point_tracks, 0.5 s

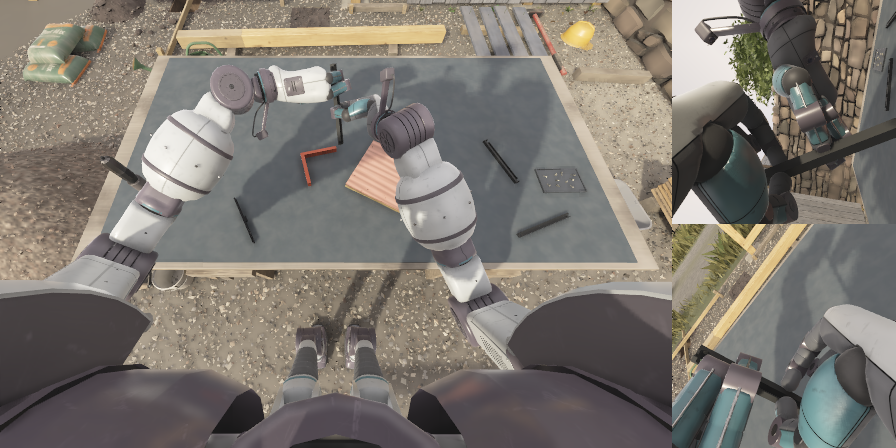R 2 -306 642, -85 -21 48, 51 -53 68, 1, tips 25 43 133, 27 72 135, 9 56 78. L 2 -354 608, 54 -51 67, -82 -17 54, 0, tips 23 -44 133, 27 -71 136, 9 -56 79. Base. Head 0 68. Camera 725, 0 -38 -93
0: (378.1, 107.9, 0.584)
1: (333.9, 109.4, 0.634)
2: (337.9, 107.8, 0.649)
3: (0.025, 0.043, 0.133)
4: (0.027, 0.072, 0.135)
5: (0.009, 0.056, 0.078)
10: (306.3, 89.2, 0.527)
11: (332.7, 83.5, 0.613)
12: (339.2, 82.3, 0.602)
13: (0.023, -0.044, 0.133)
14: (0.027, -0.071, 0.136)
15: (0.009, -0.056, 0.079)
base: (0.000, 0.000, 0.000)
head: (0.002, 1.185)

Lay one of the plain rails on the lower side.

0: (378.1, 107.9, 0.584)
1: (334.0, 109.3, 0.635)
2: (337.8, 107.8, 0.648)
3: (0.025, 0.047, 0.131)
4: (0.028, 0.068, 0.133)
5: (0.009, 0.056, 0.079)
10: (306.3, 89.2, 0.527)
11: (330.8, 83.8, 0.616)
12: (341.1, 82.0, 0.599)
13: (0.024, -0.036, 0.133)
14: (0.026, -0.080, 0.135)
15: (0.009, -0.055, 0.086)
